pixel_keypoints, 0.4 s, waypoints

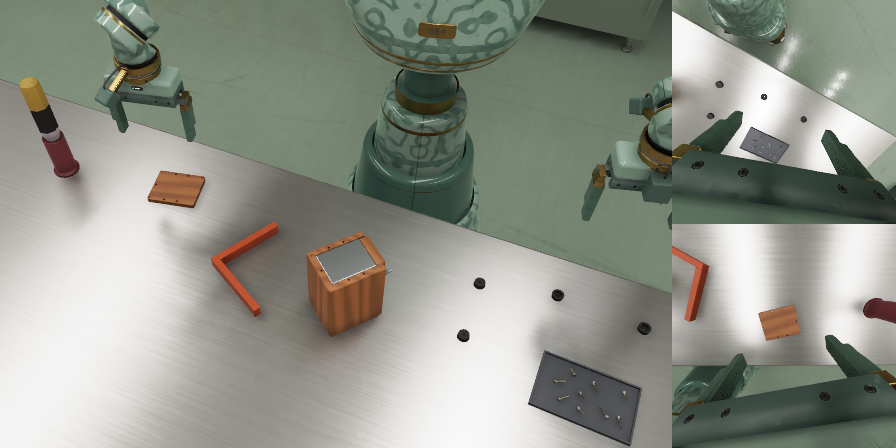R -307 -163 1135, -1 63 78, -98 -14 11, 110. L 422 -13 951, 1 62 78, 99 11 -10, 110. Base. Camera 933, 0 -63 -78

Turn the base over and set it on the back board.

R317337567365419561297404561 L798464581814548573728534572 B500500500
